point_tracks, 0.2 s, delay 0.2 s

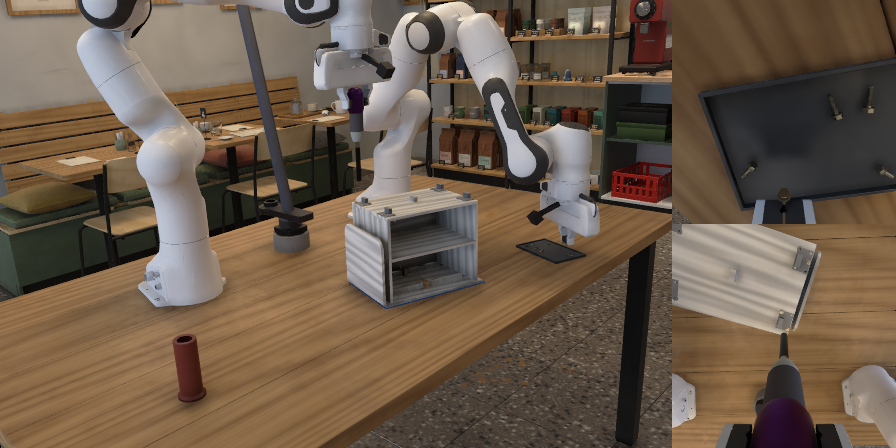R 42 -263 1383, 6 95 29, -74 24 -63, 36. L 575 36 1601, 5 95 30, -25 -27 93, 2. Camera 1343, -6 -95 -30
0: (351.7, 42.5, 1.348)
1: (364.1, 98.9, 1.400)
2: (345.1, 102.1, 1.365)
10: (569.1, 190.8, 1.565)
11: (564.0, 236.3, 1.611)
12: (569.1, 238.9, 1.591)

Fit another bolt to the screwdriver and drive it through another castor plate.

0: (386.2, 15.3, 1.324)
1: (392.3, 73.9, 1.379)
2: (384.6, 76.0, 1.339)
10: (560.9, 163.1, 1.537)
11: (547.7, 210.9, 1.572)
12: (552.5, 212.8, 1.553)
